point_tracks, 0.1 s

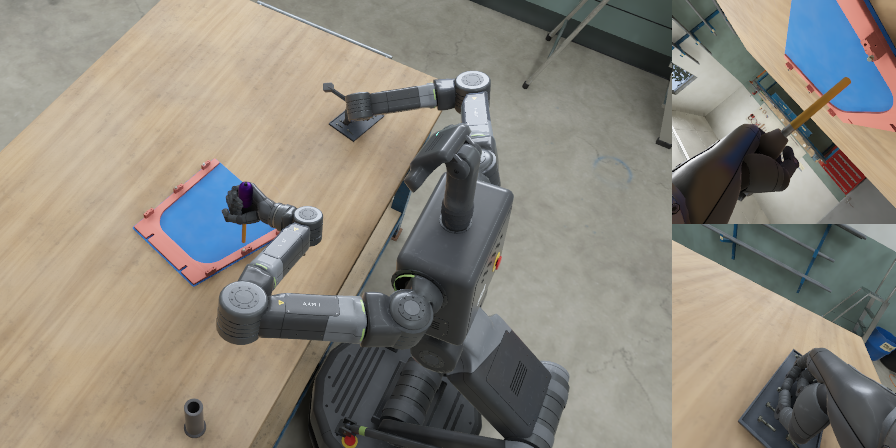R 37 -309 2261, -31 45 84, 46 -70 54, 0, tips 18 41 104, 19 54 106, 7 45 63, -11 43 56, -22 42 51. L -273 -31 1766, -99 12 -12, 17 69 -71, 0, tips 35 -62 103, 20 -36 71, 6 -34 71, -9 -29 67, -21 -29 66. Base. Camera 1631, 12 -58 -80
0: (361.2, 95.1, 2.160)
1: (345.9, 120.9, 2.256)
2: (348.9, 116.7, 2.267)
3: (0.018, 0.041, 0.104)
4: (0.019, 0.054, 0.106)
5: (0.007, 0.045, 0.063)
6: (-0.011, 0.043, 0.056)
7: (-0.022, 0.042, 0.051)
10: (268.7, 203.1, 1.780)
11: (217.4, 212.3, 1.759)
12: (216.9, 206.5, 1.773)
13: (0.035, -0.062, 0.103)
14: (0.020, -0.036, 0.071)
15: (0.006, -0.034, 0.071)
16: (-0.009, -0.029, 0.067)
17: (-0.021, -0.029, 0.066)
base: (0.000, 0.000, 0.000)

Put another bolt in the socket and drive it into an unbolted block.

0: (361.9, 92.8, 2.152)
1: (346.4, 118.8, 2.247)
2: (349.5, 114.4, 2.258)
3: (0.020, 0.055, 0.096)
4: (0.022, 0.041, 0.098)
10: (269.0, 203.0, 1.778)
11: (217.7, 212.4, 1.758)
12: (217.2, 206.5, 1.772)
13: (0.034, -0.065, 0.102)
14: (0.021, -0.044, 0.056)
15: (0.006, -0.044, 0.056)
16: (-0.011, -0.043, 0.052)
17: (-0.021, -0.039, 0.048)
